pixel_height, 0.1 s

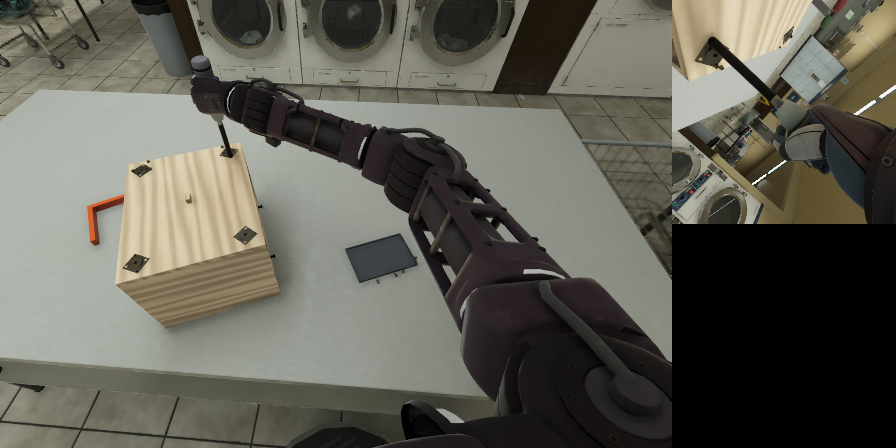R -235 319 597, -18 9 98, -97 13 -19, 0, tips 30 53 86, 17 30 59, 5 29 59, -8 26 55, -18 25 54. Base. Head -26 51. Camera 648, 0 78 62, 100 0 0

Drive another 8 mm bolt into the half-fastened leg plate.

R216088326500500500500t499502499i502509487m500509491r499510490l500509486 B500500500 E501500
